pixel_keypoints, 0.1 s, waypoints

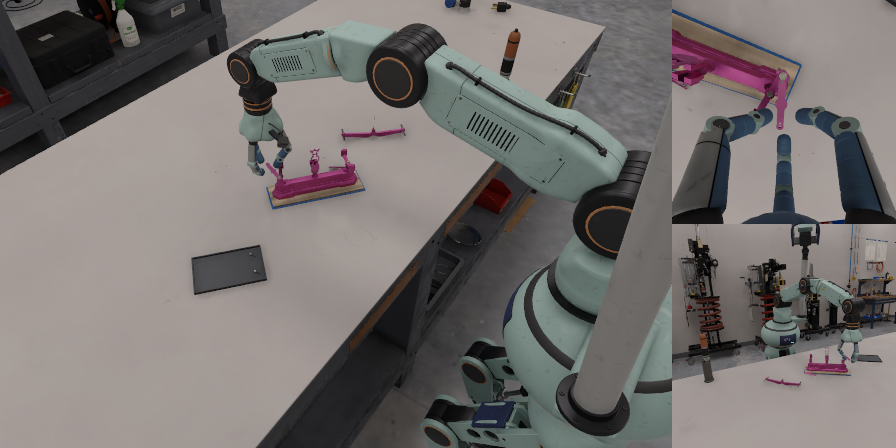R -161 -139 1165, 0 69 73, -99 9 -8, 31, tips 0 -23 147, 20 12 147, -20 12 146. Base. Camera 836, -1 -69 -73

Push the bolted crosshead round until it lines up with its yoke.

R421346497440407500415414495t500500499i500500500m499500500 B500500500
